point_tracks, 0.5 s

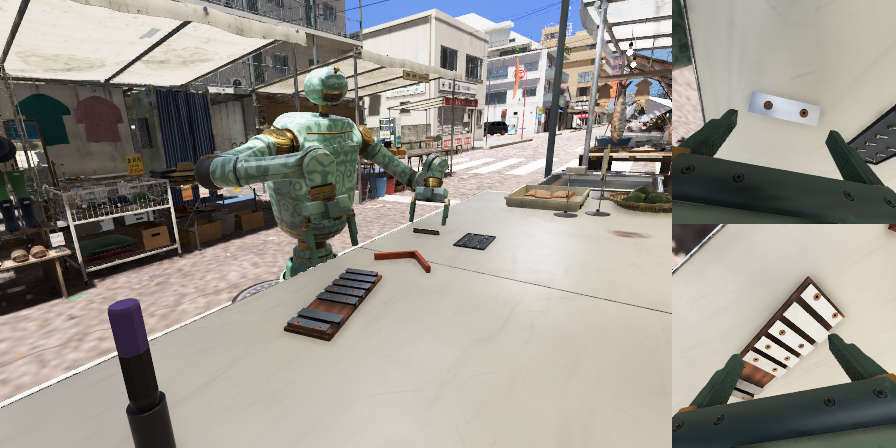R -3 57 854, 21 97 11, 87 -23 44, 105. L 334 -13 1264, -17 98 -8, 83 10 -55, 110. Base. Camera 374, -5 -97 -25
0: (323.5, 198.7, 0.841)
1: (311.1, 253.1, 0.826)
2: (355.0, 239.7, 0.882)
10: (431.2, 187.7, 1.273)
11: (444.0, 221.3, 1.228)
12: (409.4, 217.9, 1.299)
base: (0.000, 0.000, 0.000)

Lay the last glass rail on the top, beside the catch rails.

0: (323.5, 198.7, 0.841)
1: (311.0, 253.1, 0.827)
2: (354.9, 239.8, 0.882)
10: (430.9, 190.2, 1.275)
11: (443.8, 223.9, 1.230)
12: (409.2, 220.3, 1.302)
